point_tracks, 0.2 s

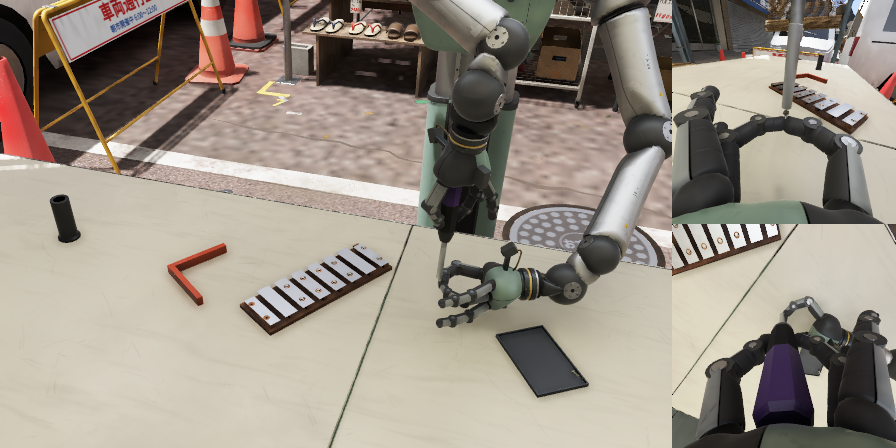R 194 -12 1073, -7 76 64, 87 -27 41, 21, tips 0 -21 144, 23 87 142, 0 17 145, -23 78 145. L 189 111 1153, -100 0 -1, -1 -56 83, 0, tips 0 8 129, 23 -78 145, 0 -5 130, -23 -77 145. Base. Camera 808, 1 -83 -56
0: (462.3, 158.0, 0.996)
1: (438.9, 219.5, 1.065)
2: (458.0, 213.0, 1.082)
3: (0.000, -0.021, 0.144)
4: (0.023, 0.087, 0.142)
5: (0.000, 0.017, 0.145)
6: (-0.023, 0.078, 0.145)
10: (503.0, 283.3, 1.154)
11: (437.0, 280.2, 1.161)
12: (438.6, 287.1, 1.145)
13: (0.000, 0.008, 0.129)
14: (0.023, -0.078, 0.145)
15: (0.000, -0.005, 0.130)
16: (-0.023, -0.077, 0.145)
base: (0.000, 0.000, 0.000)

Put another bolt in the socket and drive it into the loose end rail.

0: (462.8, 158.1, 0.996)
1: (443.0, 218.3, 1.068)
2: (454.8, 214.3, 1.078)
3: (0.000, 0.003, 0.133)
4: (0.023, 0.089, 0.140)
5: (0.000, -0.017, 0.126)
10: (503.0, 283.3, 1.154)
11: (437.0, 280.1, 1.161)
12: (438.6, 287.1, 1.145)
13: (0.000, 0.005, 0.127)
14: (0.023, -0.079, 0.145)
15: (0.000, 0.002, 0.125)
